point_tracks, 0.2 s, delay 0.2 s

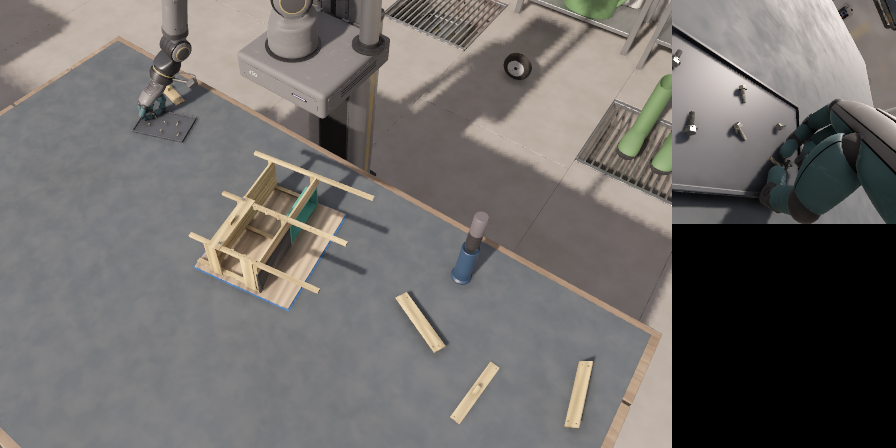R -505 -298 1620, -12 50 86, -73 54 -42, 4, tips 14 27 91, 15 52 92, 6 37 62. Base. Camera 1138, 1 -59 -81
0: (146.3, 85.1, 1.517)
1: (156.8, 113.4, 1.625)
2: (149.3, 117.5, 1.615)
3: (0.014, 0.027, 0.091)
4: (0.015, 0.052, 0.092)
5: (0.006, 0.037, 0.062)
base: (0.000, 0.000, 0.000)

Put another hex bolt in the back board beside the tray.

0: (146.6, 85.8, 1.519)
1: (156.4, 114.3, 1.626)
2: (150.2, 117.7, 1.618)
3: (0.015, 0.032, 0.089)
4: (0.016, 0.047, 0.090)
5: (0.006, 0.037, 0.060)
